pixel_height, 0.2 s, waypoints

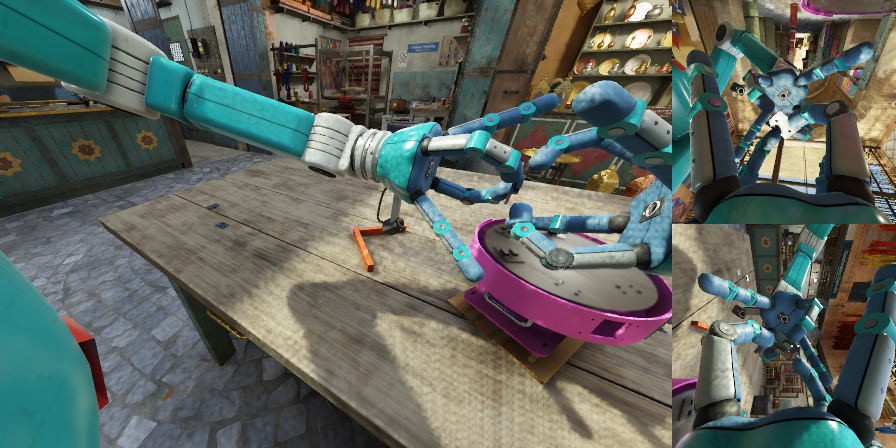R 161 75 184, -78 2 63, 43 -71 56, 32, tips 0 -23 111, 96 0 109, 0 23 111, -96 0 108. L 160 75 187, 78 0 -62, 44 71 55, 16, tips 0 15 111, 88 0 116, 0 -15 111, -84 0 118. Base. Head 38 32. Camera 315, 0 53 85, 100 0 0

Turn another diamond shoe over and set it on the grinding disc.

R517183240500500500499t500500500i501500500m500500500r500500500 L515183240500500500485t500497498i500500500m500505497r497500498
